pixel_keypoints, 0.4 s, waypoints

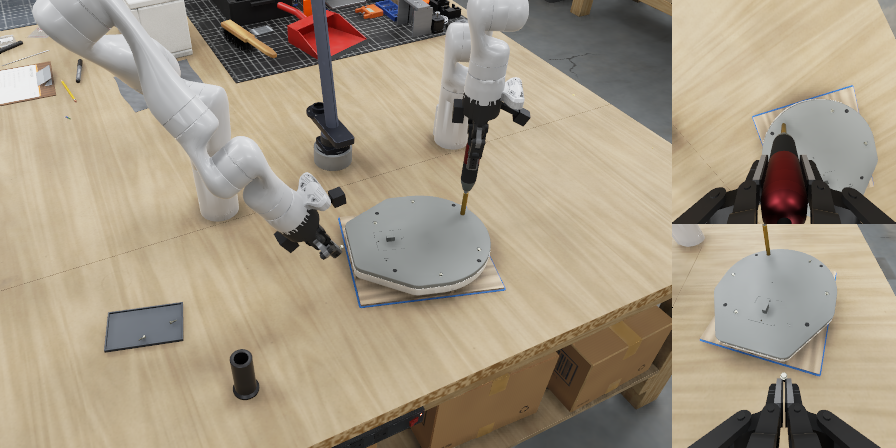R -10 47 1221, 50 44 75, 43 62 -66, 2. L 287 -147 1303, 1 74 67, -15 67 -73, 34. Camera 1741, 0 -74 -67

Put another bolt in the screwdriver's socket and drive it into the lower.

R461493500493530499495538502 L643320500635402504635386496
